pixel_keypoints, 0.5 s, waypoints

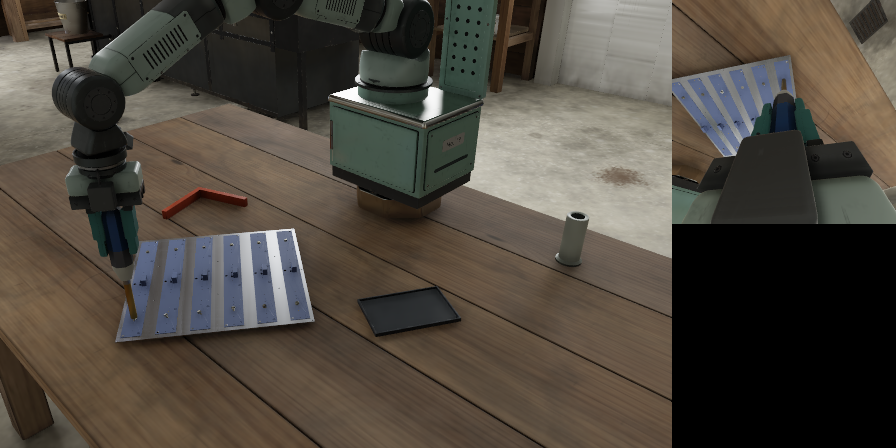R -325 30 890, 0 88 48, -99 8 -15, 31. Camera 609, 0 -88 -48

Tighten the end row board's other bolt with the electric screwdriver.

R270422503291530499277532504
